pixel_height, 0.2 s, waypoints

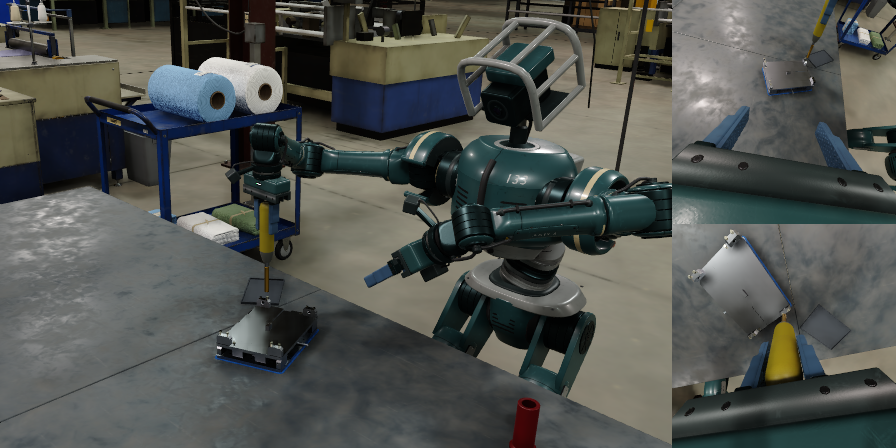R -140 574 1542, 0 100 1, -73 -1 69, 34. L 114 522 1183, -57 63 53, 69 0 73, 90. Base. Camera 816, 1 34 94, 100 -3 0

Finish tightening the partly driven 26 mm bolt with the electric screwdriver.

R266225243500500500466 L389271296500500500500
